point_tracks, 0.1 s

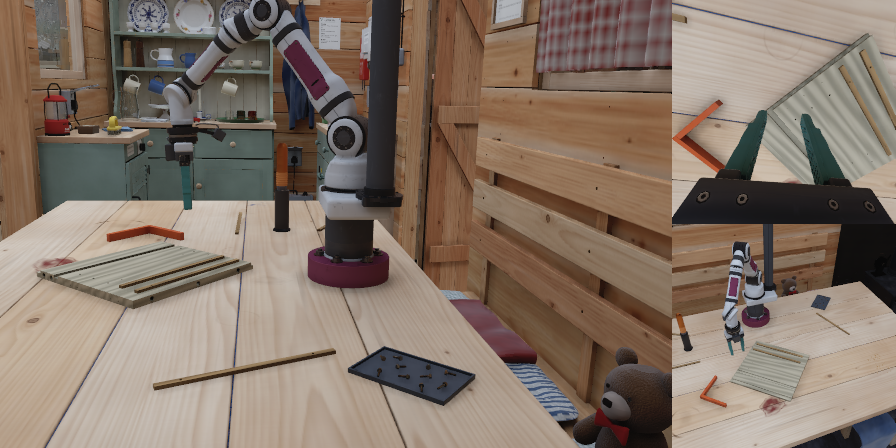R -339 -48 1406, 3 98 18, 22 17 -96, 44. Camera 1149, 2 -98 -22
0: (183.2, 149.1, 1.385)
1: (187.0, 200.0, 1.437)
2: (186.7, 203.8, 1.375)

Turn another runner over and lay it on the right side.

0: (188.6, 142.3, 1.430)
1: (194.7, 191.8, 1.483)
2: (189.3, 195.2, 1.419)
